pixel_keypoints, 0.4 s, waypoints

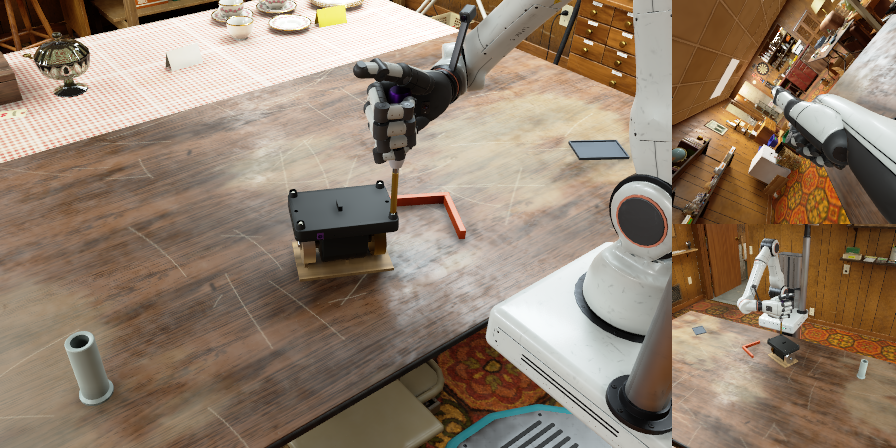R 109 -127 907, 9 59 -80, -100 8 -5, 0, tips 93 134 113, 32 63 100, 7 62 99, -17 57 95, -41 65 96. Camera 766, 0 -80 -60

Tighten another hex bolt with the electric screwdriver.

R563308501584364502570366502t498501500i500501496m500501496r500502498l500500500
